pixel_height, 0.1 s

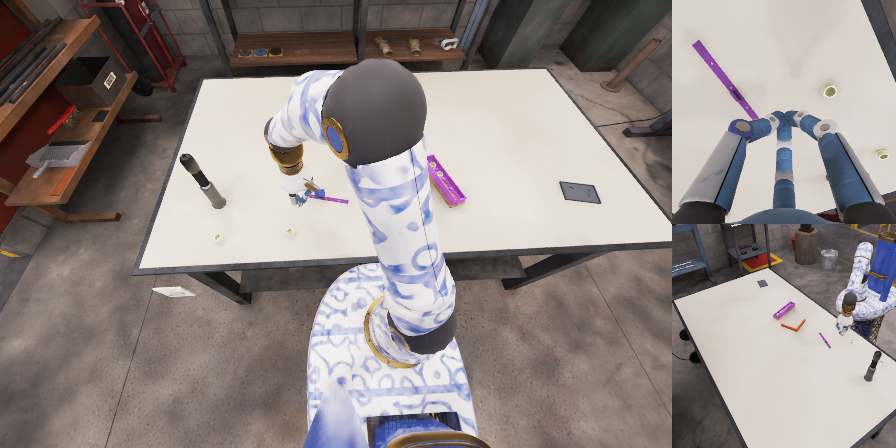R -105 610 416, 2 100 2, -93 3 -35, 0, tips 0 -6 147, 6 4 147, -6 4 147. Base. Camera 701, 0 88 48, 100 0 0

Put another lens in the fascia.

R287208092501500496500t500507497i491494495m508494496
